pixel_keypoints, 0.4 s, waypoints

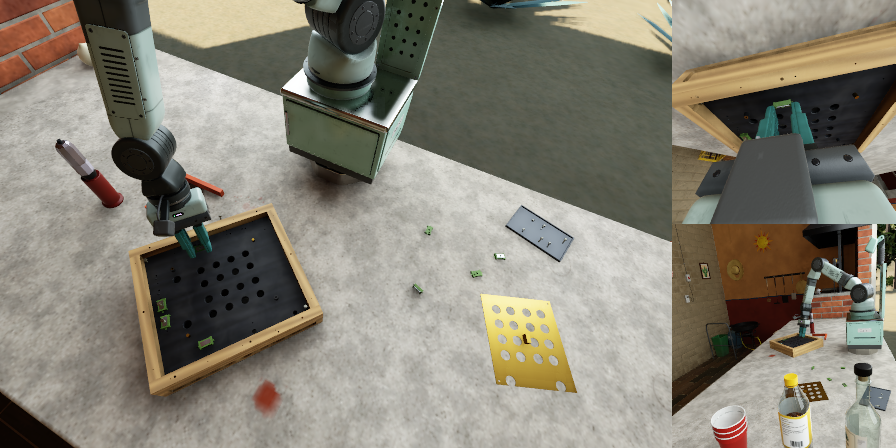R -284 48 627, 6 73 68, 90 -33 28, 22. Camera 644, 6 -54 -84

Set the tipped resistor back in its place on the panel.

R339454553355539499372529497
